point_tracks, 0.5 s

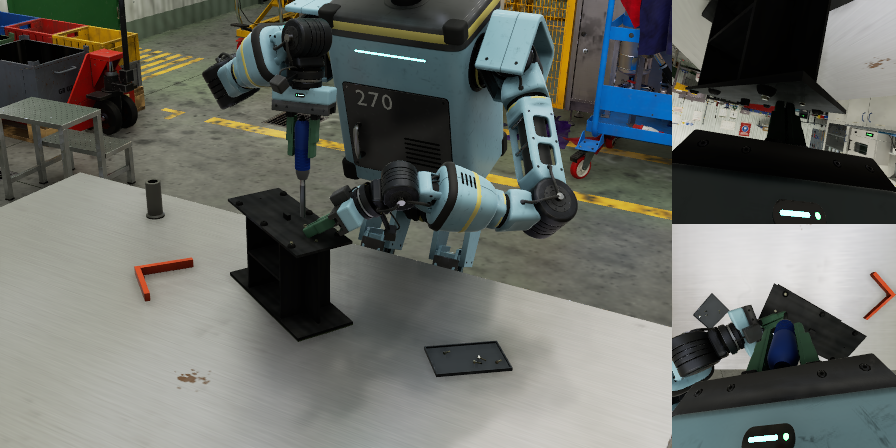R -64 -139 1688, -5 95 30, -95 -14 28, 29. L -49 12 1768, -81 40 43, -26 41 -87, 2. Base. Camera 966, 1 -91 -42
0: (303.8, 85.2, 1.653)
1: (313.3, 150.4, 1.682)
2: (288.8, 147.3, 1.695)
10: (360.3, 204.0, 1.716)
11: (308.8, 231.3, 1.758)
12: (311.9, 226.7, 1.777)
base: (0.000, 0.000, 0.000)

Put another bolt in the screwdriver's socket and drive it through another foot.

0: (305.4, 89.7, 1.662)
1: (307.4, 153.5, 1.695)
2: (297.5, 152.0, 1.702)
10: (359.8, 206.7, 1.719)
11: (308.7, 234.5, 1.761)
12: (312.0, 229.7, 1.781)
